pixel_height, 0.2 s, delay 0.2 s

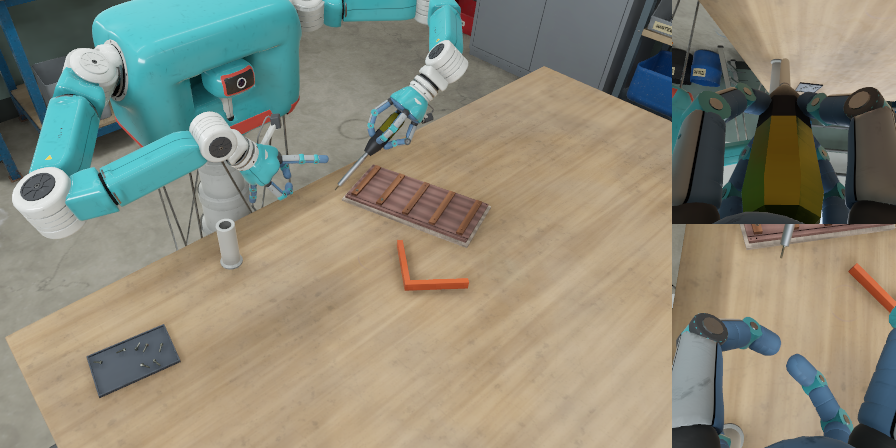R -94 727 913, 57 75 34, 16 31 -94, 11, tips 0 -13 111, 95 0 109, 0 12 111, -94 0 110. L 94 711 1044, -66 64 -39, 75 60 -28, 26, tips 0 21 120, 21 0 121, 0 -18 120, -19 0 120. Base. Camera 903, 0 68 73, 100 0 0

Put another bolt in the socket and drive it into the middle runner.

R267198180533559536501t500500500i501500499m500500500r498500498 L386137201502511475485t501475484i461505468m506532476r532506476
